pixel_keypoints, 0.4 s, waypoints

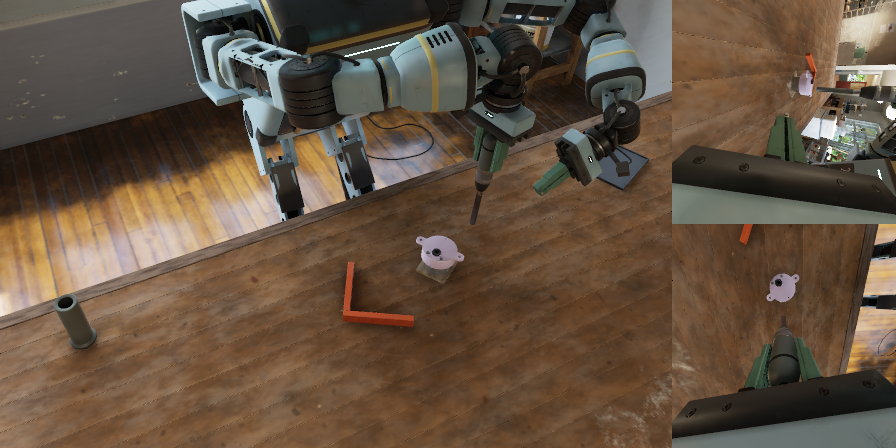R 269 -115 1099, 0 69 72, -59 -58 56, 30. L 423 -75 1278, -77 64 6, -54 -59 -60, 2. Base. Camera 1727, 1 -70 -72

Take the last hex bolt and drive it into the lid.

R663318499654406507646397492 L734412503684452494691469489 B500500500
